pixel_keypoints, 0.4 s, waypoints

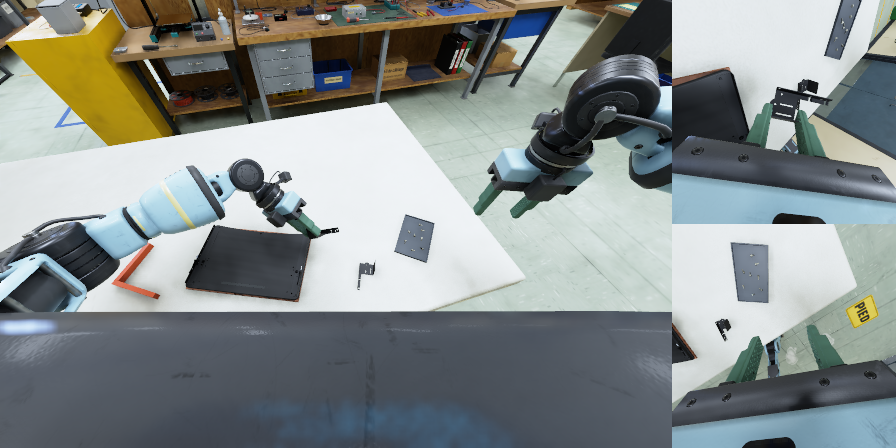R 312 -28 431, 0 56 83, 99 8 -6, 59. L -66 19 591, 64 60 48, 66 -11 -74, 31. Base. Head 0 56. Camera 1363, 0 -56 -83

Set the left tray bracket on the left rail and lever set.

R709403501 L425486488469521493459532465
